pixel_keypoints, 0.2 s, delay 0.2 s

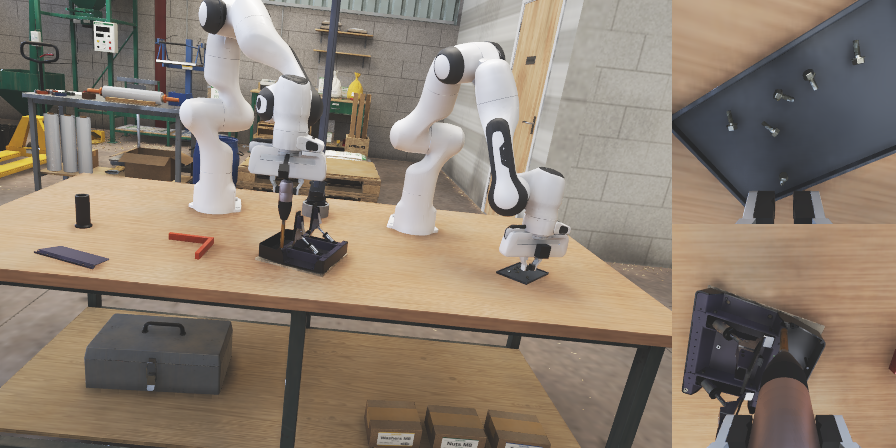R -131 -92 1304, -11 95 29, -99 -11 -1, 37. L 561 123 1441, -10 95 30, 97 2 26, 11. Camera 527, 10 -95 -30

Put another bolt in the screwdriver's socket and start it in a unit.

R453381501458449501441447501 L700503500695561500686561500
